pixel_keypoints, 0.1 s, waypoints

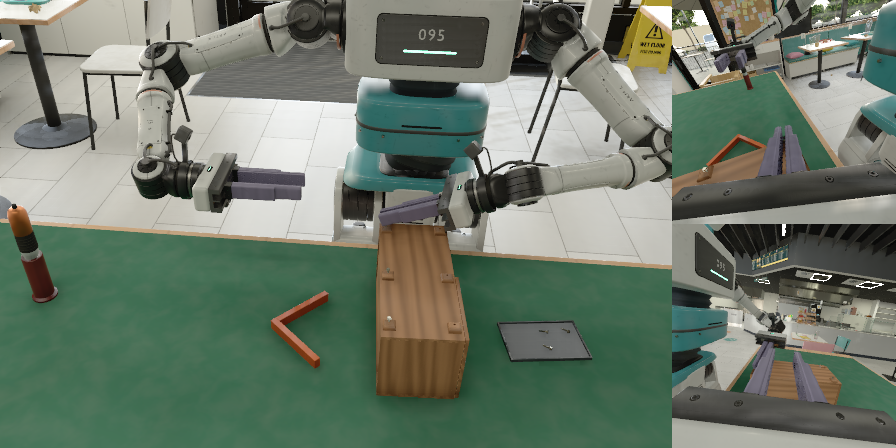R -69 -66 1050, 100 6 -7, -10 57 -82, 34. L 98 -15 1154, -87 20 44, 28 -53 80, 6. Base. Camera 813, 1 -82 -57

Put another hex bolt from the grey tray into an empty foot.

R394435500463430500457454500 L614483509553485499551493503 B500500500
